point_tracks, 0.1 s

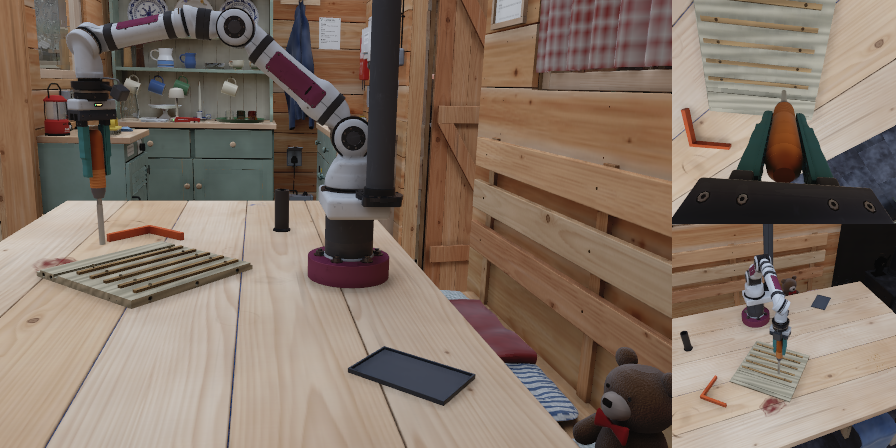R -473 -107 1214, -1 97 23, -57 18 -80, 30. Camera 1149, 2 -98 -22
0: (91.2, 107.4, 1.187)
1: (106.9, 167.7, 1.234)
2: (84.7, 170.5, 1.195)

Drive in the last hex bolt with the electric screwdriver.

0: (81.2, 115.0, 1.173)
1: (89.9, 176.8, 1.208)
2: (80.5, 177.9, 1.191)
